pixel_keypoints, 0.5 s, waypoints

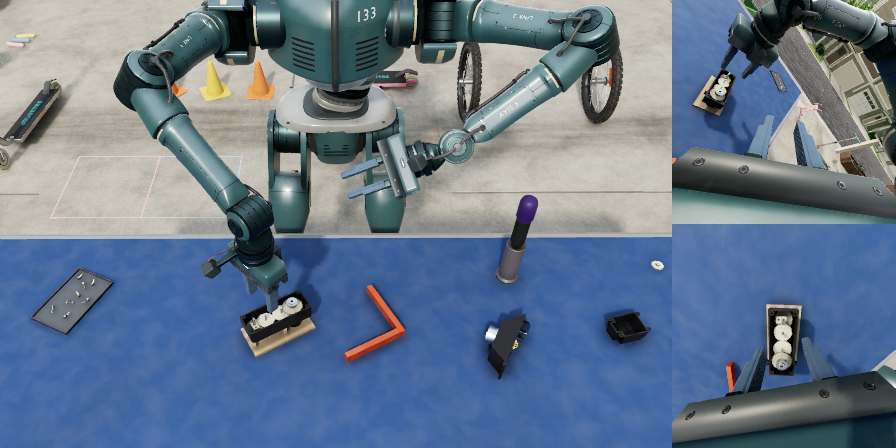R -140 137 1138, 1 71 71, -71 -50 50, 49. L 28 -76 1148, -93 33 17, -31 -94 12, 29. Base. Camera 1035, -1 -69 -72

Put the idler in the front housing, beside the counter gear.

L573407500 B500533500
